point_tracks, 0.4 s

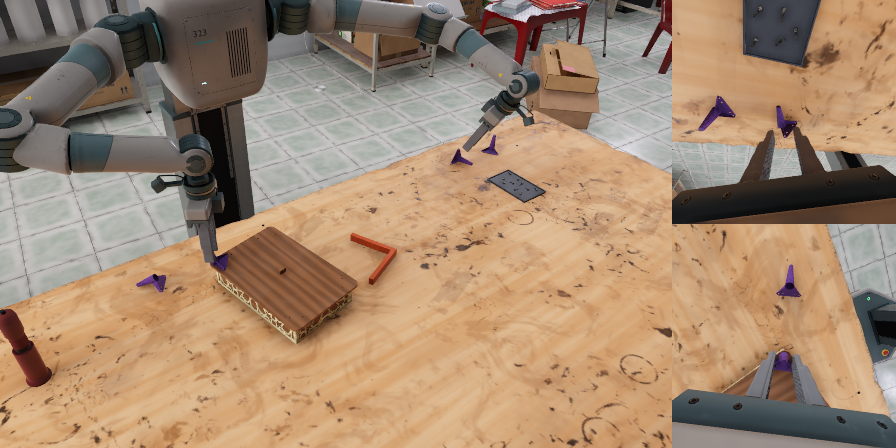R -294 65 1261, -1 80 60, -3 -60 80, 30. L 425 -253 1698, -38 53 76, -59 49 -64, 34. Base. Camera 1684, 0 -79 -62
0: (202.6, 209.0, 1.189)
1: (208.0, 257.6, 1.241)
2: (211.4, 243.8, 1.281)
10: (492.3, 117.1, 1.606)
11: (465.7, 146.4, 1.680)
12: (473.1, 139.6, 1.715)
base: (0.000, 0.000, 0.000)

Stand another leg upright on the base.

0: (202.8, 209.0, 1.189)
1: (208.1, 257.6, 1.241)
2: (211.5, 243.8, 1.281)
10: (490.2, 128.9, 1.636)
11: (464.2, 157.1, 1.710)
12: (471.5, 150.2, 1.745)
